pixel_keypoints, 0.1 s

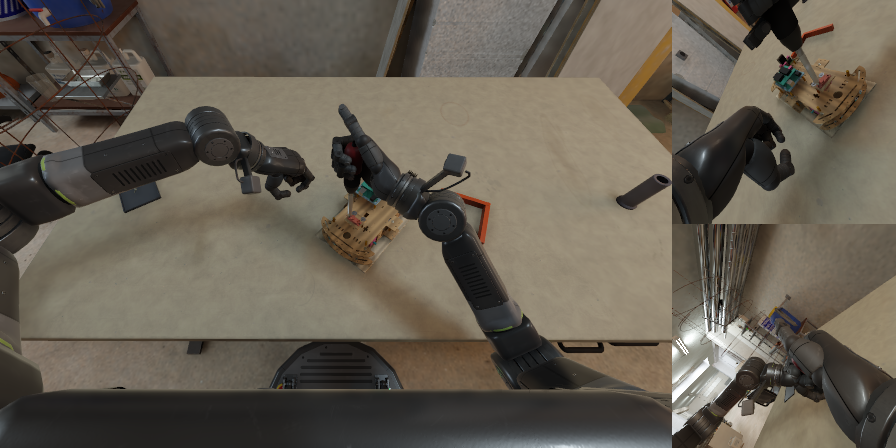R -30 -110 429, -99 2 -12, -7 -90 43, 0, tips 66 94 79, 22 34 72, 5 28 62, -11 28 63, -30 56 80. L -97 -69 603, 0 52 85, -87 42 -26, 4, tips 17 -33 106, 18 -61 108, 7 -44 74, -10 -40 66, -21 -39 59. Base. Head 0 55. Camera 589, 0 -53 -85

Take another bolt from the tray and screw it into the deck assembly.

R552399503481407504481393504t498501500i500500498m500501498r500502497l500501501 L448395500453456501461452498t500500500i500500500m500500500r500500500l500500500 B500500500
